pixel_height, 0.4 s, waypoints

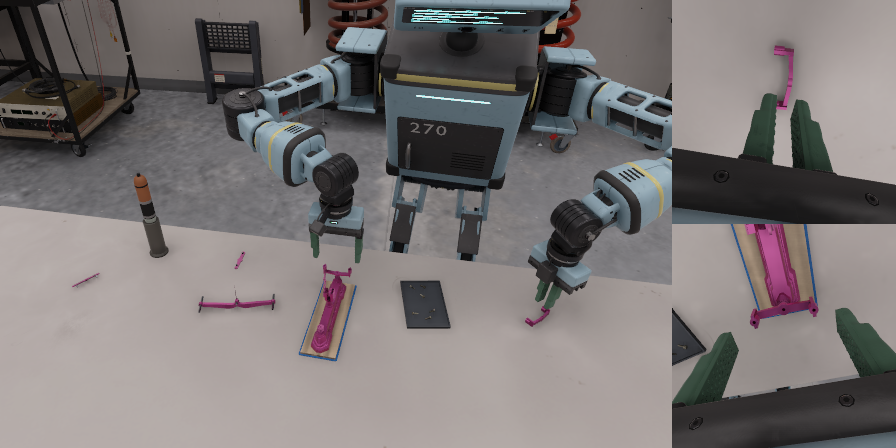R 1 741 881, 1 100 1, -98 1 21, 84. L 450 794 791, -3 100 2, 50 3 -87, 14. Base. Camera 861, 0 60 80, 100 0 0

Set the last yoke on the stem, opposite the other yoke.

R336253121499500500500 L541316013498486495500 B500500500
